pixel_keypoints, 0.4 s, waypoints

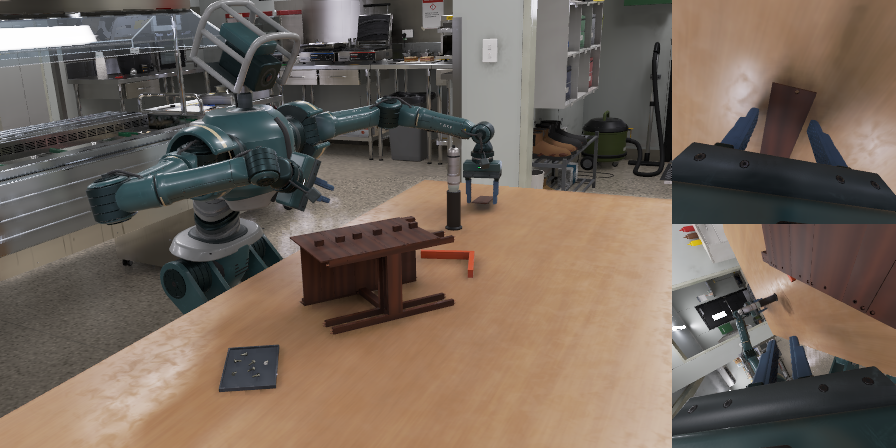R -23 -68 1484, 57 21 79, -33 94 -1, 17. L 453 -76 2111, 5 95 30, -94 -6 35, 69. Base. Camera 595, -5 -95 -29

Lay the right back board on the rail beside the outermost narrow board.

R454432500 L644405500636462497652463503 B500500500
